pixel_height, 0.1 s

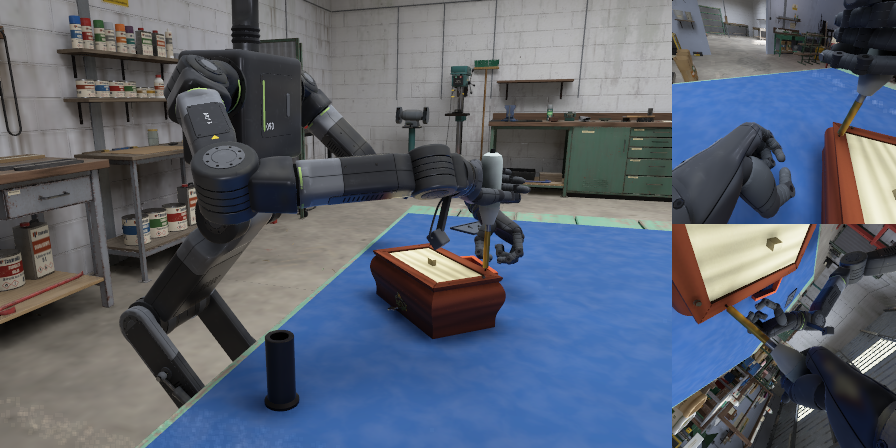R 324 164 871, 99 12 7, -9 20 97, 0, tips 18 65 116, 20 80 126, 4 43 122, -12 59 120, -28 90 109. L 317 325 976, -39 75 -54, -81 0 59, 2, tips 17 -34 106, 18 -59 107, 6 -44 74, -10 -40 66, -22 -39 59. Base. Camera 401, 0 24 97, 100 1 0

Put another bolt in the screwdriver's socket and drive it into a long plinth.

R520195237500500500500t502520487i501494500m502492496r500500500l500501500 L492264076500500500499t500499500i500500500m500500500r500500500l500501500 B500500500
